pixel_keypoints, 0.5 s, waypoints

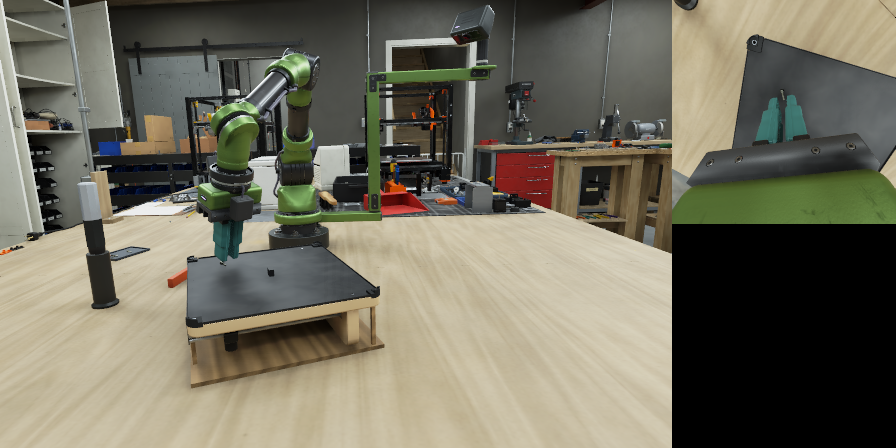R -192 47 733, -16 90 40, 71 -17 68, 11. Camera 301, -3 -98 -20

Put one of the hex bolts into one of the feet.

R381444534379545519395540514
